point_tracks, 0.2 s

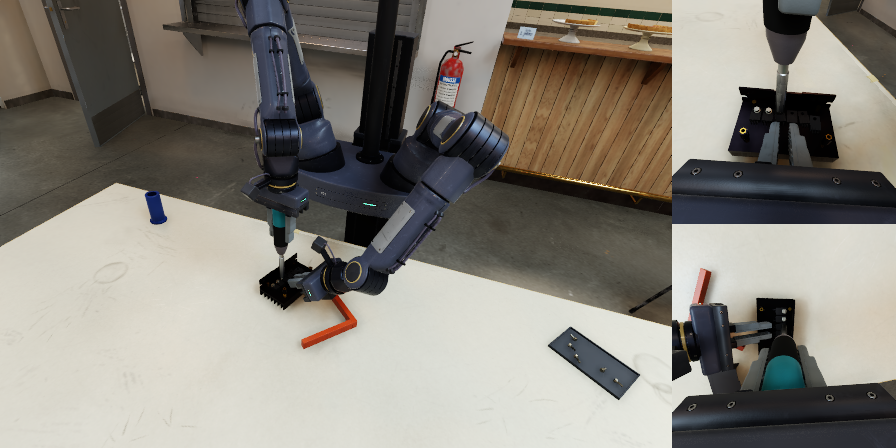R -123 21 830, -7 83 55, -87 -33 38, 33. L -96 137 885, -70 15 70, 59 -43 68, 11. Base. Camera 1420, 6 -82 -57
0: (280.1, 185.2, 0.763)
1: (290.3, 236.3, 0.820)
2: (271.1, 228.4, 0.840)
10: (329.3, 277.6, 0.801)
11: (299.4, 276.4, 0.896)
12: (290.9, 283.2, 0.875)
base: (0.000, 0.000, 0.000)

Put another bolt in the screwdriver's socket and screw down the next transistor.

0: (279.8, 184.9, 0.762)
1: (284.2, 233.5, 0.825)
2: (277.0, 230.5, 0.833)
10: (329.4, 278.4, 0.803)
11: (299.8, 277.7, 0.898)
12: (291.3, 284.6, 0.878)
